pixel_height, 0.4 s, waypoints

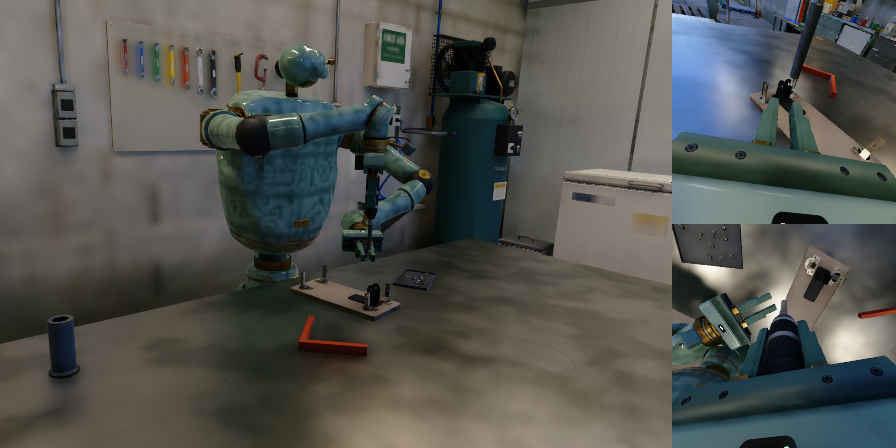R 95 201 1221, 0 100 0, -5 0 -100, 33. L 97 353 1256, 11 19 -98, -99 -1 -12, 15. Base. Camera 447, 1 21 98, 100 -4 0

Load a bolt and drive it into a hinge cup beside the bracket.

R375208238501499499467 L380255087537494517495 B500501500
